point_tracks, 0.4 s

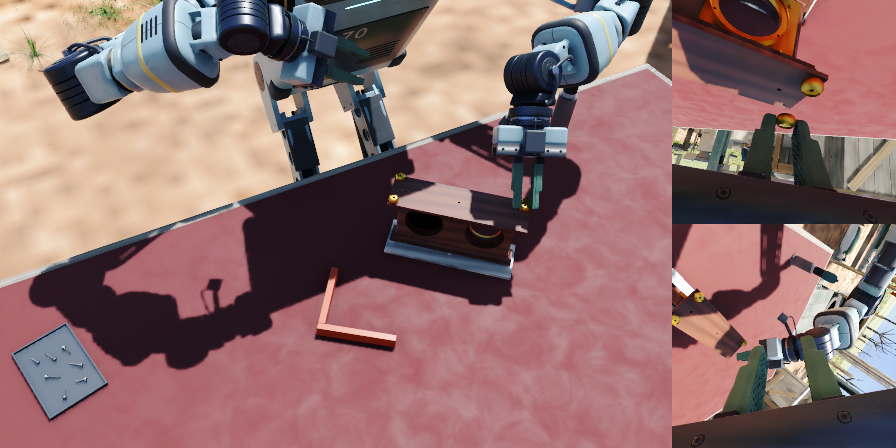R 33 -244 1049, 77 15 62, 19 -98 1, 32. L 312 -37 1114, -4 100 6, 100 4 -4, 17. Base. Camera 1727, 0 -67 -74
0: (294.0, 40.8, 0.975)
1: (353.1, 82.0, 1.049)
2: (359.5, 49.3, 1.049)
10: (528.7, 127.1, 1.107)
11: (535.9, 200.8, 1.113)
12: (513.5, 199.9, 1.115)
base: (0.000, 0.000, 0.000)

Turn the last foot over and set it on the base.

0: (293.8, 40.8, 0.975)
1: (353.0, 82.0, 1.049)
2: (359.4, 49.4, 1.049)
10: (528.9, 132.2, 1.102)
11: (531.0, 205.9, 1.109)
12: (518.6, 205.4, 1.110)
